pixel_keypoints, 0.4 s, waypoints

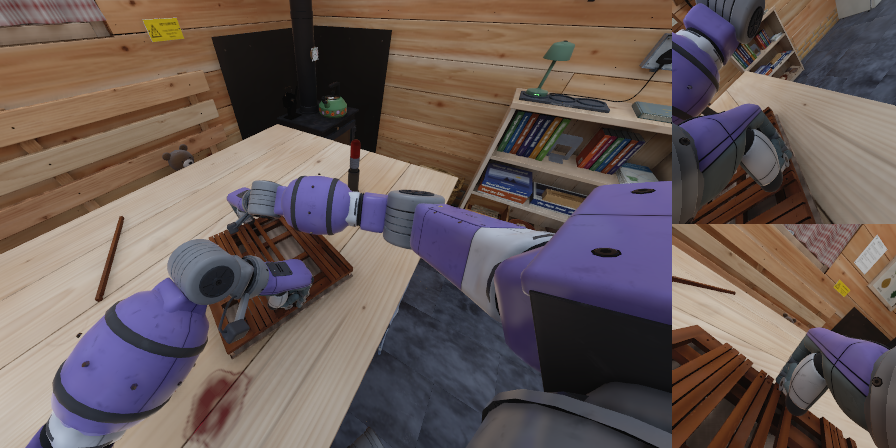R -266 -14 647, -21 52 83, -67 -69 26, 0, tips 21 44 80, 18 47 124, 6 44 75, -10 40 66. L -80 164 467, -1 71 71, -81 41 -42, 0, tips 21 -44 80, 17 -49 125, 6 -44 74, -10 -40 66. Base. Head -37 45. Camera 500, 0 -70 -71

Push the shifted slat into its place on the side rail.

R401453503409496502406489502t500500500i500502500m500500500 L453568500457619500465611500t500500500i500501500m500500499r500500500 B500500500
